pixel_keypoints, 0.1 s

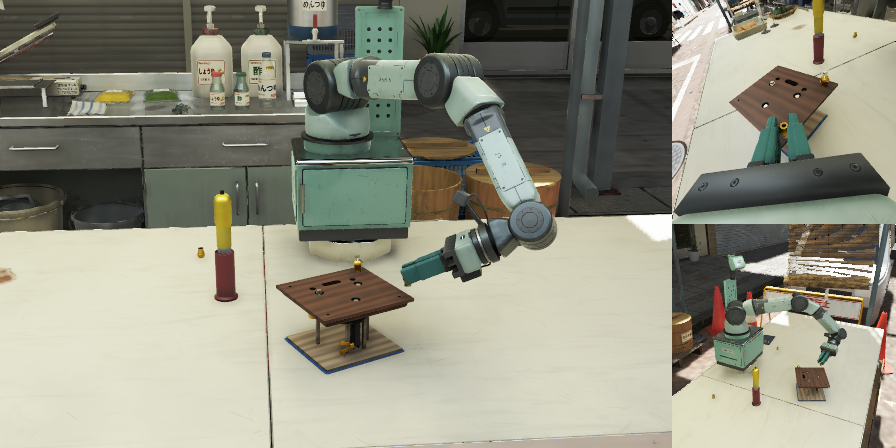R 129 85 1459, -89 37 26, 17 -26 95, 15. Camera 707, 1 -94 -33

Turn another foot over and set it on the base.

R632542497566580498567574488
